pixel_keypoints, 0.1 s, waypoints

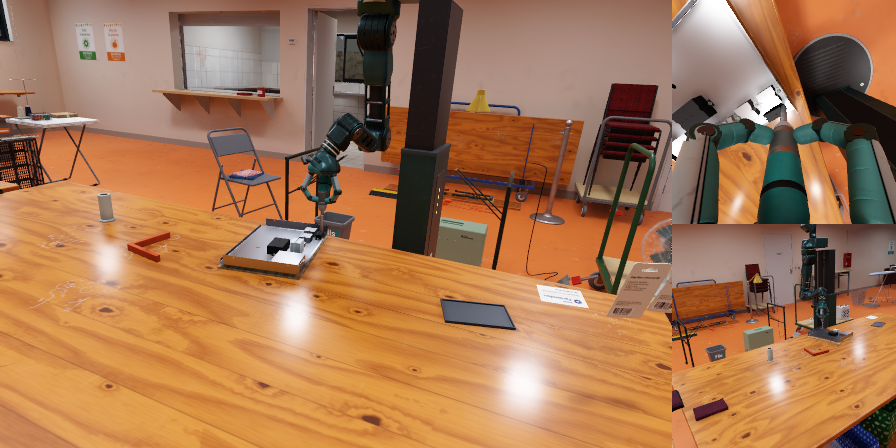R -41 -66 1294, -6 95 30, 96 -3 27, 24, tips 0 -21 136, 18 10 136, -17 10 136. Base. Camera 494, 5 -94 -34

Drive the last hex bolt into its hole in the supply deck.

R488409500481467502491467499t500511493i477494485m523489480 B499500500
